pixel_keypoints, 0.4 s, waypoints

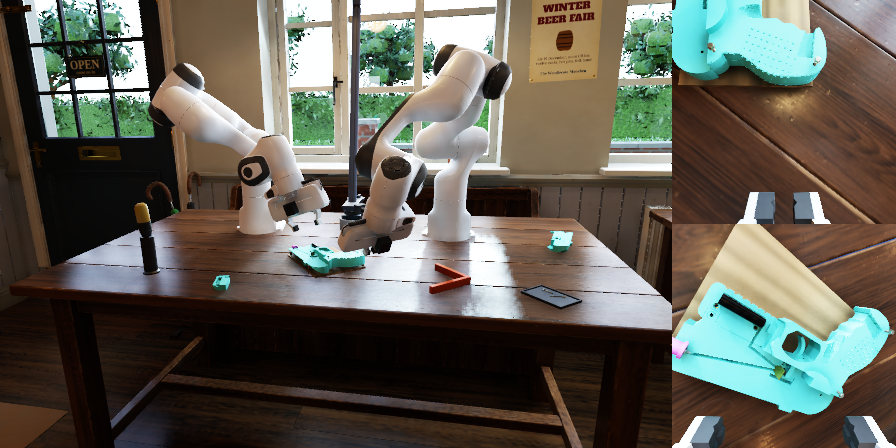R -91 1 1411, 36 92 14, 81 -23 -54, 74. L 93 69 1236, -15 70 70, 90 -19 39, 11. Camera 474, -2 -97 -25

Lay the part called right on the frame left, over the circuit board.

R455444500 L607488477594541471588547463
